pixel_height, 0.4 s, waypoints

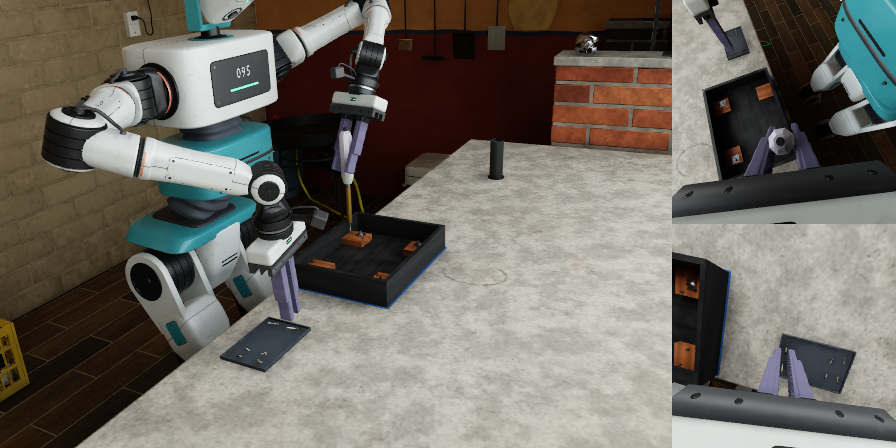R -117 592 1054, 6 99 12, -42 14 -90, 12. L -7 444 1440, -29 90 -33, -74 1 67, 28. Base. Camera 637, -2 38 93, 100 5 0

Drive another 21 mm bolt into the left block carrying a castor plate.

R289309045 L343167191500500500472 B500500500
